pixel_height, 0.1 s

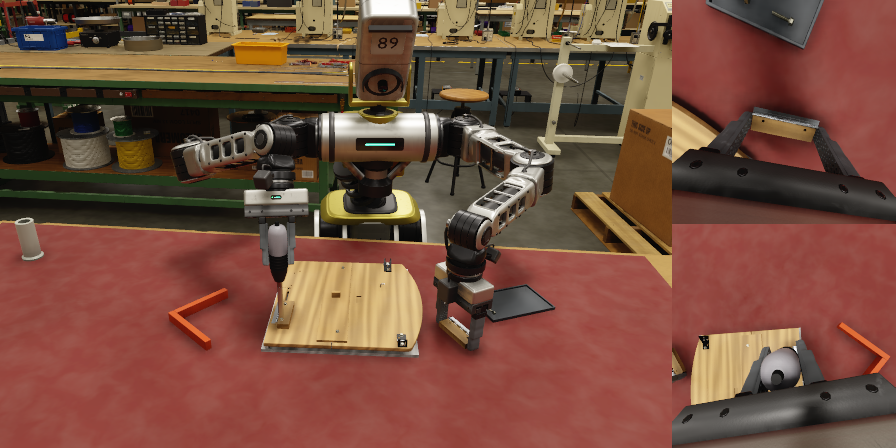R -100 462 851, 4 90 -44, -100 0 -9, 33. L 231 613 851, -1 100 0, 46 1 -89, 83. Base. Camera 628, 0 42 91, 100 0 0

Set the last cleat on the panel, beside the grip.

R277257167500500500491 L456328015500500500497 B500500500
